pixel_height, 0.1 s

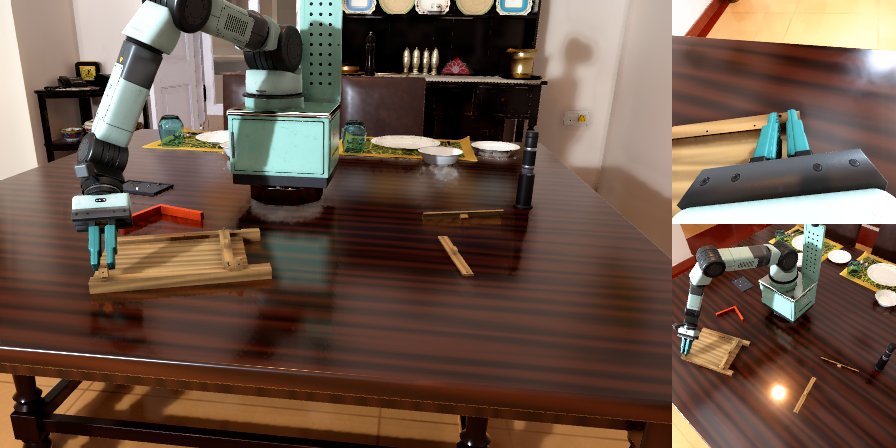R -395 381 889, 20 67 -72, -96 0 -27, 13. Camera 429, 0 33 94, 100 -1 0

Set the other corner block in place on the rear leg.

R103260047500500500487
